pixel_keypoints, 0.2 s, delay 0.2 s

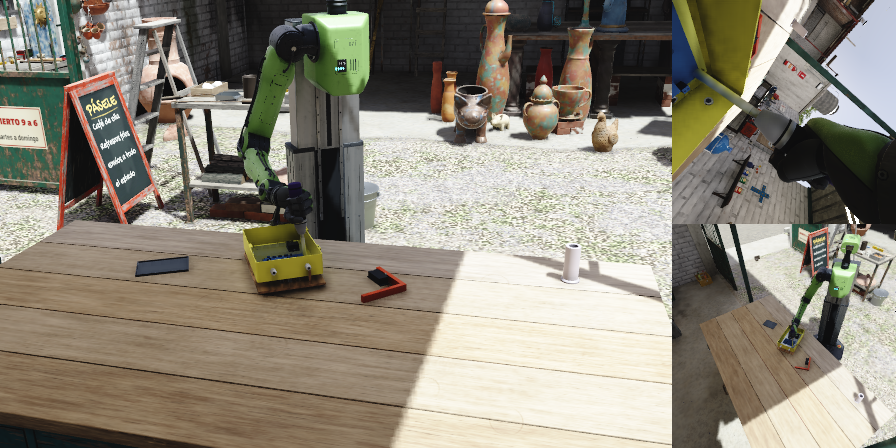R -116 -25 1784, -20 30 -93, 97 -6 -23, 0, tips 37 65 102, 20 34 73, 5 33 72, -9 31 66. Base. Camera 1590, -3 -93 -37

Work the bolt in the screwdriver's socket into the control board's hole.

R464476507449493507456493507t497509495i503511482m500511484r500511480 B500500500
